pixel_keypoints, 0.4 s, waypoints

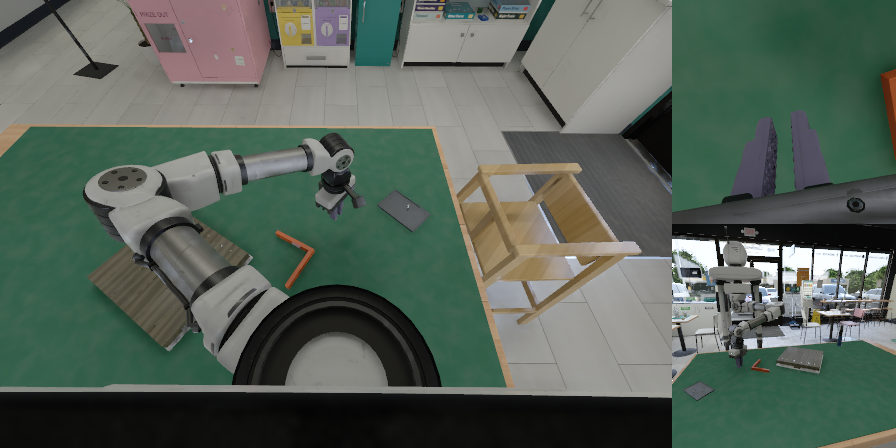R 0 -31 745, 1 54 84, -60 68 -43, 13. Base. Camera 702, 0 -53 -85

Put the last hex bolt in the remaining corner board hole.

R530420542535466518525472527 B500500500
